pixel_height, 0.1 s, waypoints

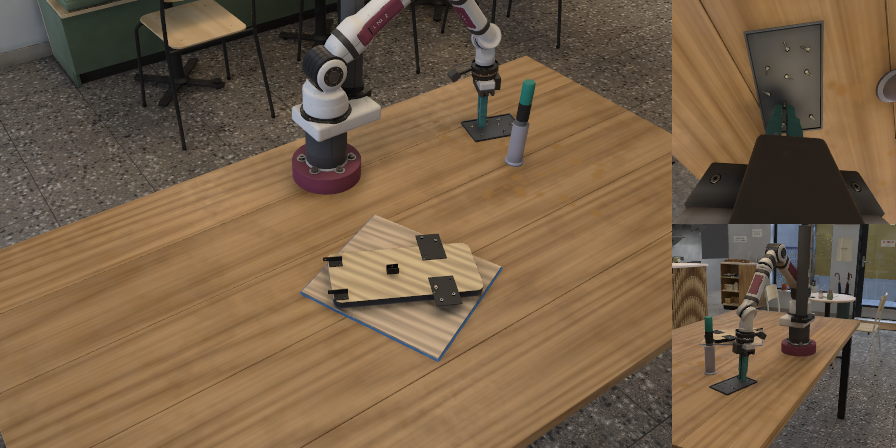R 385 1023 1606, 8 100 0, 8 -1 -100, 6. Camera 1045, 0 65 76, 100 0 0

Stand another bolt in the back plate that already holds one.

R480119040500501500494
